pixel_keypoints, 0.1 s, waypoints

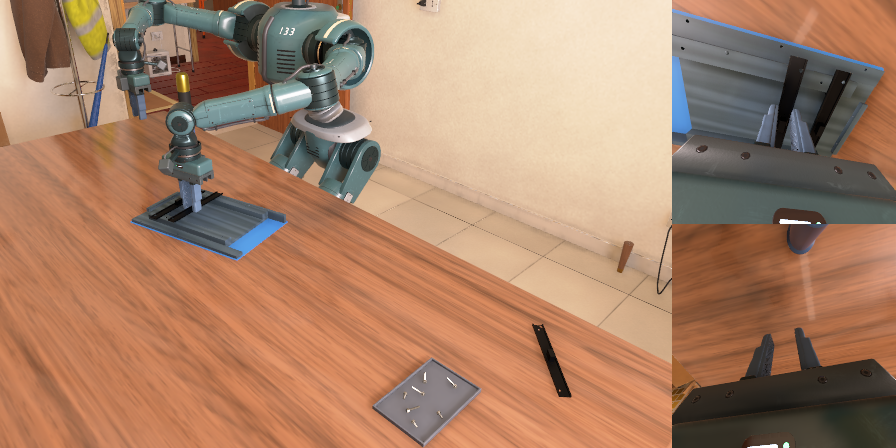R -576 -324 1598, -2 87 50, 68 38 -63, 30. L -338 -44 1280, -3 87 49, -87 -26 41, 18. Base. Camera 647, 2 -87 -50

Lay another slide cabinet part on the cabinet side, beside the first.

R297273500300331500308337500 L352399501353469498360472504 B500500500
